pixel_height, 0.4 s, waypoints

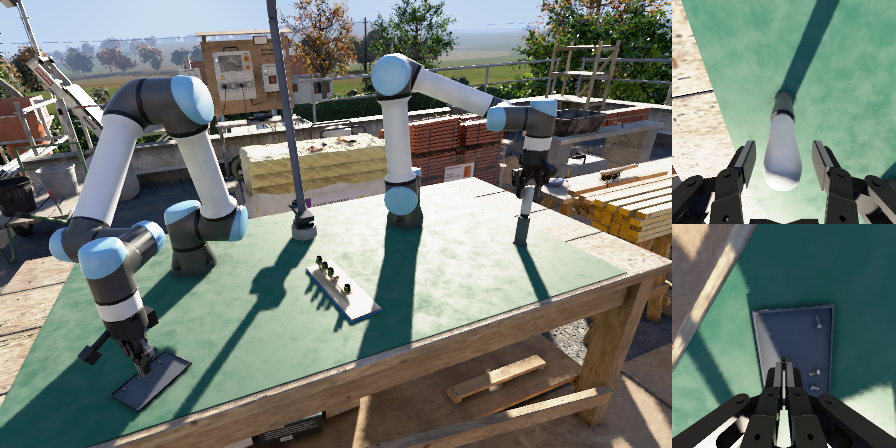R -452 606 609, 0 100 1, -85 0 52, 2. L 627 476 1194, 1 100 1, -98 1 -18, 56. Camera 676, -2 43 90, 100 5 0

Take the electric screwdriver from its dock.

R142364070500500500498 L527192195500500500500
